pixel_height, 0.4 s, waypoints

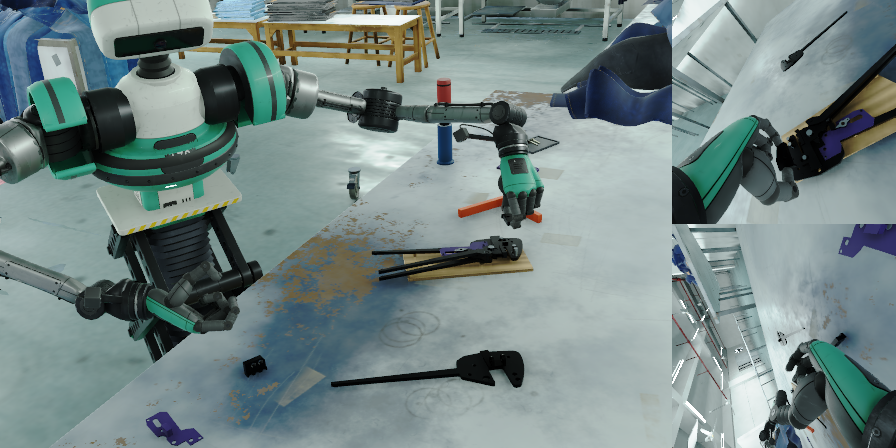R -214 559 977, 87 -42 27, 50 71 -49, 18, tips 17 24 106, 17 71 107, 6 44 74, -10 40 66, -22 39 59. L 300 655 1304, -1 100 0, -4 0 100, 19, tips 17 -23 107, 17 -70 107, 6 -45 63, -10 -42 56, -22 -42 51. Base. Camera 720, -4 43 90, 100 9 0

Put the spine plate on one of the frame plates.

R230283160500501500499t501500500i500500500m500500500r500500500l500500500 L515234034502499497485t500492497i502510496m500500500r500500500l500500500 B500500500
